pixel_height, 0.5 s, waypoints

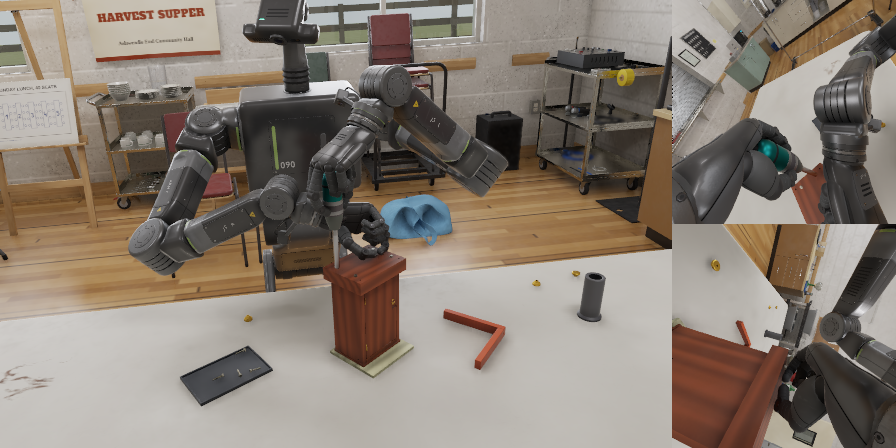R 62 456 892, 59 50 -64, 74 0 68, 0, tips 17 37 106, 18 57 108, 6 43 74, -10 40 66, -21 39 59. L -21 336 860, -2 100 -5, 81 4 59, 26, tips 15 -28 123, 23 -69 125, 6 -69 125, -10 -43 56, -22 -41 51. Base. Camera 654, -2 40 92, 100 5 0

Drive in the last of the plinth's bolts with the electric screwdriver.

R380258191501500501500t501501500i500501500m500500500r500500500l500500500 L333207313500501500485t501473490i498512497m500515494r499500500l500500500 B500500500
